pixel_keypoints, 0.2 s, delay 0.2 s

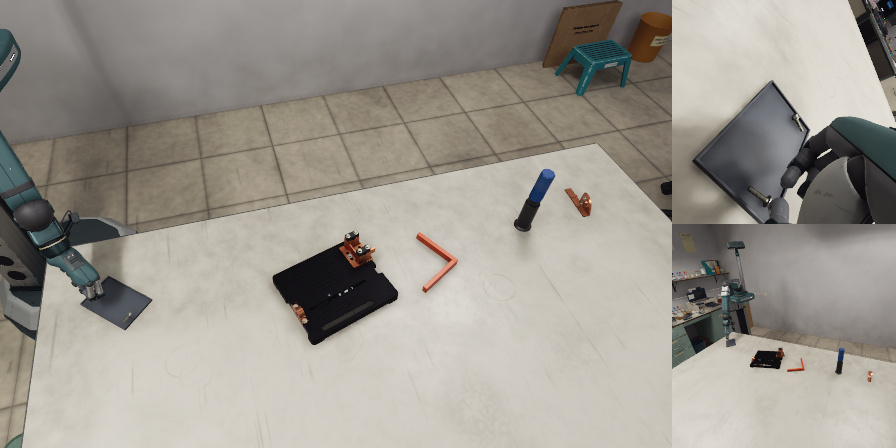R -612 174 1183, -21 73 65, 84 48 -27, 5, tips 18 33 106, 18 61 107, 6 44 74. Base. Camera 1047, 0 -65 -76

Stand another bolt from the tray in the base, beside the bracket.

R250565514252608514261618512t500500500i500500500m500500500 B500500500
